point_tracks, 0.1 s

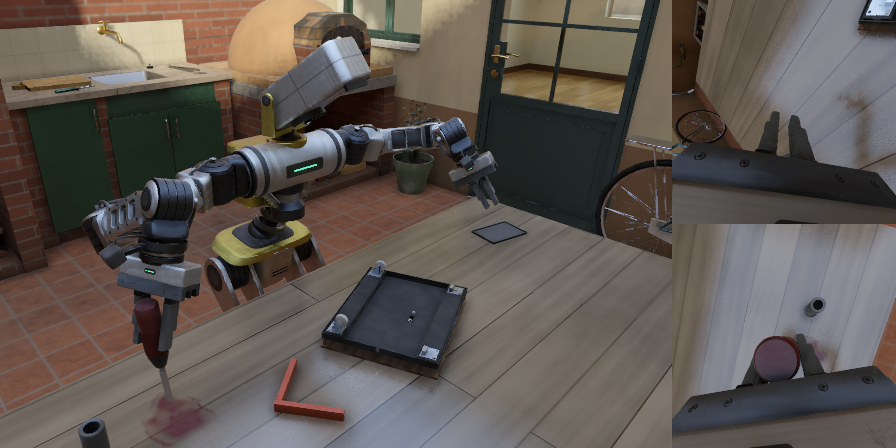R -274 170 795, -15 98 12, -94 -18 29, 35. L 403 -57 1392, 50 86 12, -77 37 52, 15. Base. Camera 748, 1 -90 -43
0: (160.5, 258.9, 0.781)
1: (167.3, 341.5, 0.787)
2: (136.4, 332.8, 0.803)
10: (467.7, 161.1, 1.377)
11: (483.2, 203.7, 1.401)
12: (495.4, 198.5, 1.383)
base: (0.000, 0.000, 0.000)

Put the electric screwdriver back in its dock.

0: (127.4, 261.9, 0.766)
1: (123.4, 346.1, 0.769)
2: (102.4, 335.8, 0.789)
